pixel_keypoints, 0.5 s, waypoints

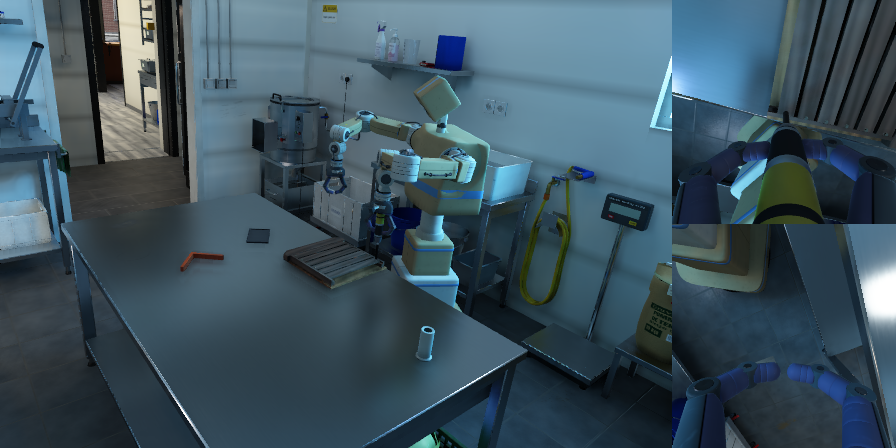R -10 -148 2465, -8 93 37, -97 2 -24, 6, tips 0 -12 130, 0 11 130. L 171 42 1959, -6 94 34, -82 -24 51, 24, tips 0 22 128, 0 -19 127. Base. Camera 894, 7 -93 -37

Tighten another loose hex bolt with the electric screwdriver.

R499420500501454501494454499t500500500i500500500 L545475502539516499546519503t500481491i500529483 B500500500
